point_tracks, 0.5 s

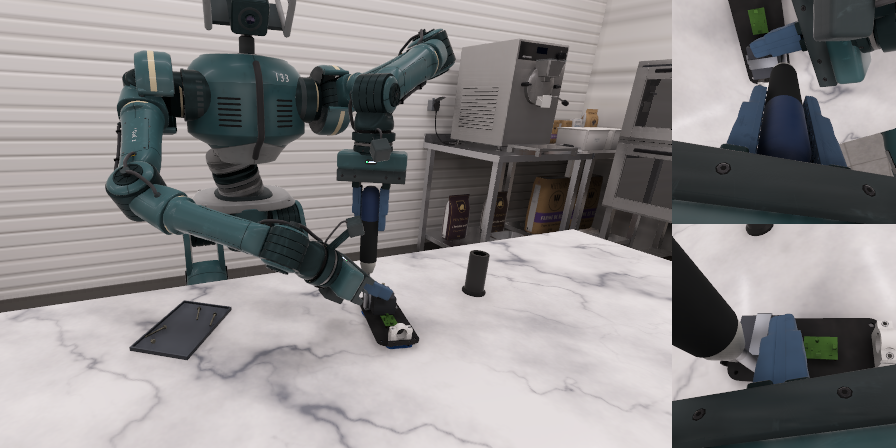R 84 121 676, 77 40 49, 40 30 -87, 0. L 58 -3 657, -2 96 29, -98 -7 18, 31. Base. Camera 373, 4 -95 -31
0: (329.8, 268.1, 0.617)
1: (379.7, 288.5, 0.685)
2: (385.4, 293.6, 0.668)
10: (371.9, 150.9, 0.622)
11: (354.2, 220.2, 0.662)
12: (383.5, 222.4, 0.653)
base: (0.000, 0.000, 0.000)

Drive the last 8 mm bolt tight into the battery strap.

0: (329.4, 270.2, 0.619)
1: (379.2, 290.4, 0.687)
2: (384.9, 295.5, 0.670)
10: (372.6, 138.9, 0.616)
11: (363.2, 210.0, 0.654)
12: (375.2, 210.9, 0.650)
